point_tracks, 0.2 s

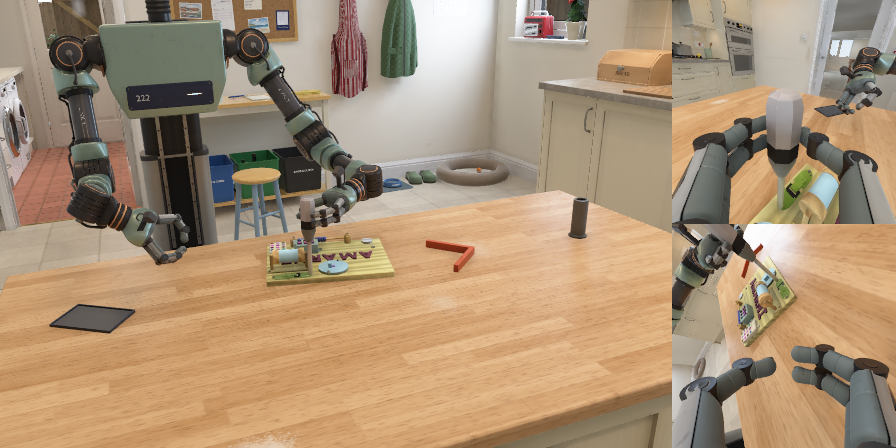R -351 53 1395, 79 42 44, -17 85 -49, 14, tips 0 -16 130, 12 15 131, -12 15 130. L -63 -17 1393, -64 40 -66, -76 -19 62, 27, tips 0 22 144, 12 -23 146, -12 -22 146. Base. Camera 617, -4 -94 -34
0: (136.9, 224.2, 1.342)
1: (187.3, 239.1, 1.404)
2: (182.9, 251.9, 1.387)
3: (0.000, -0.016, 0.130)
4: (0.012, 0.015, 0.131)
5: (-0.012, 0.015, 0.130)
10: (340.6, 196.6, 1.472)
11: (300.7, 213.8, 1.408)
12: (315.4, 217.5, 1.379)
13: (0.000, 0.022, 0.144)
14: (0.012, -0.023, 0.146)
15: (-0.012, -0.022, 0.146)
base: (0.000, 0.000, 0.000)

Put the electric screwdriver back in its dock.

0: (137.0, 224.3, 1.342)
1: (187.4, 239.3, 1.404)
2: (183.1, 251.9, 1.387)
5: (-0.012, 0.015, 0.131)
10: (339.2, 196.8, 1.475)
11: (302.7, 214.8, 1.404)
12: (313.1, 217.3, 1.385)
13: (0.000, -0.009, 0.128)
14: (0.012, 0.002, 0.136)
15: (-0.012, 0.002, 0.137)
